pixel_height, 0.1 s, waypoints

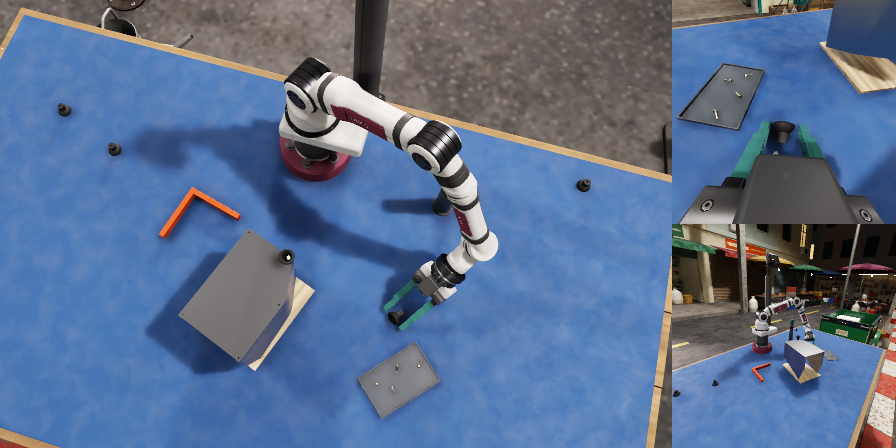R 119 1290 201, -63 61 -48, -61 0 79, 42. Camera 1307, -1 95 30, 100 1 0

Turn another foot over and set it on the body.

R396315018507500491500
